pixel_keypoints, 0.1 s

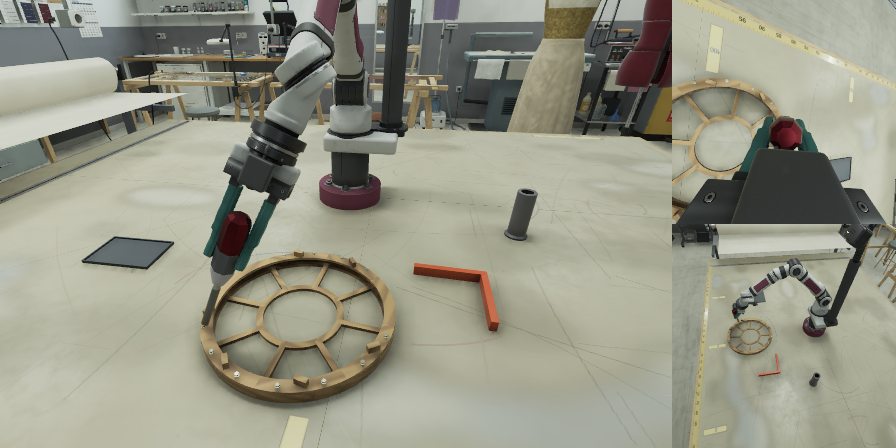R -140 39 452, -43 89 17, -90 -43 -6, 32. Camera 418, -1 -87 -49

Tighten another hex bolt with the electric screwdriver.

R423408484396543483381532487
